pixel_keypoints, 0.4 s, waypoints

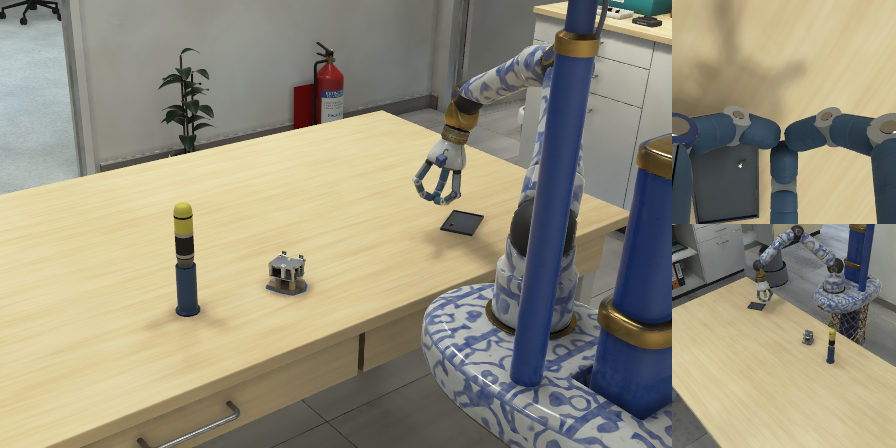R 220 -49 1956, -28 91 30, -64 -41 65, 4, tips 0 -11 131, 8 5 130, -8 5 130. Base. Camera 884, 3 -90 -43

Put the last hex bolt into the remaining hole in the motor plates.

R636393531622466529612458529t500497502i503502503m495503503 B500499500
